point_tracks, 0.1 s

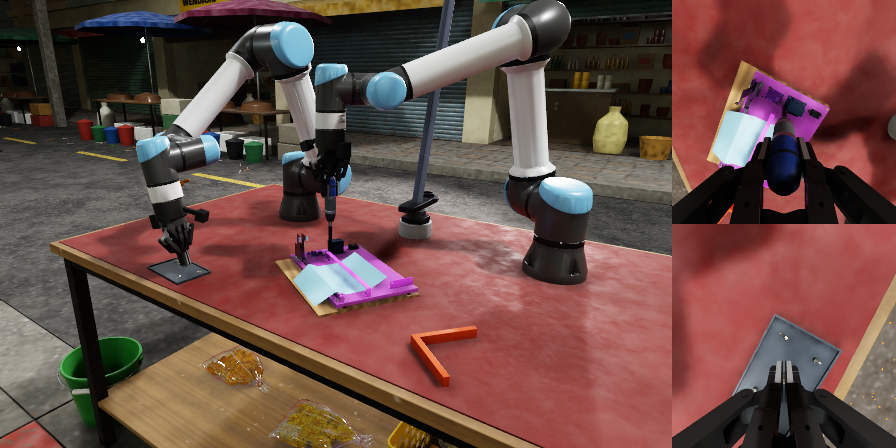R -384 81 1161, 17 95 27, -23 30 -92, 2. L -15 -93 1176, -1 95 31, 64 -23 73, 29. Camera 482, 0 -95 -31
0: (169.8, 209.8, 1.129)
1: (184.9, 253.7, 1.171)
2: (180.3, 256.9, 1.151)
10: (329.5, 139.2, 1.139)
11: (335.5, 184.9, 1.194)
12: (322.9, 188.3, 1.158)

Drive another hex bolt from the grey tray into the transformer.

0: (167.7, 203.6, 1.128)
1: (185.9, 247.4, 1.168)
2: (180.5, 250.4, 1.151)
10: (329.6, 137.1, 1.137)
11: (331.7, 183.9, 1.182)
12: (326.9, 185.3, 1.167)
